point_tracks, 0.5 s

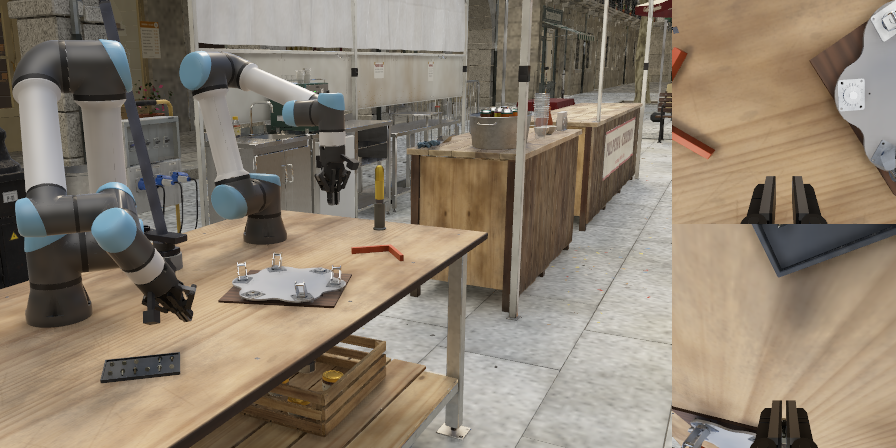R -328 189 1453, 32 65 68, -95 19 26, 3. L -8 -81 1985, 2 98 18, -70 14 -70, 12. Camera 576, -2 -97 -23
0: (154.3, 277.5, 1.371)
1: (187.1, 310.1, 1.450)
2: (177.8, 311.7, 1.456)
10: (331.6, 154.4, 1.964)
11: (328.6, 195.9, 1.974)
12: (336.2, 194.7, 1.996)

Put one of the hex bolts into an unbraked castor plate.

0: (172.4, 289.9, 1.433)
1: (211.4, 295.7, 1.532)
2: (204.4, 295.1, 1.541)
10: (310.9, 163.4, 1.875)
11: (307.2, 206.8, 1.882)
12: (316.7, 206.0, 1.900)
